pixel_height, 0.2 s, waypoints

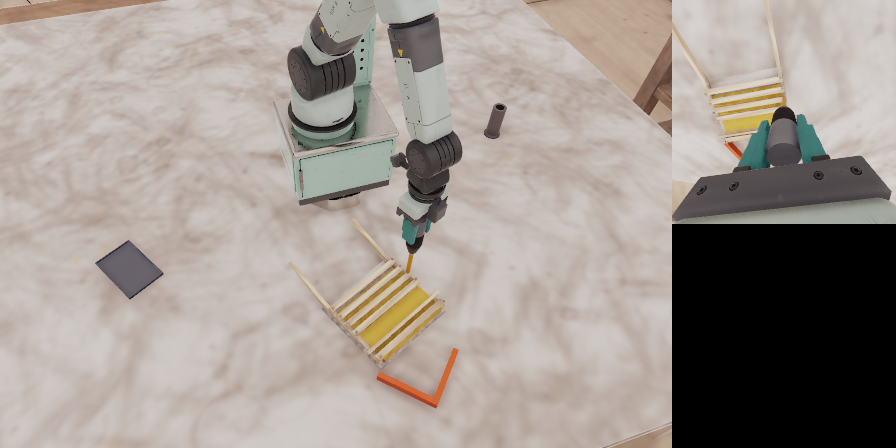R 167 813 629, -1 100 1, 74 0 67, 36. Camera 1010, 0 78 62, 100 0 0

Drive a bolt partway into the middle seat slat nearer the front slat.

R415231190501500501464
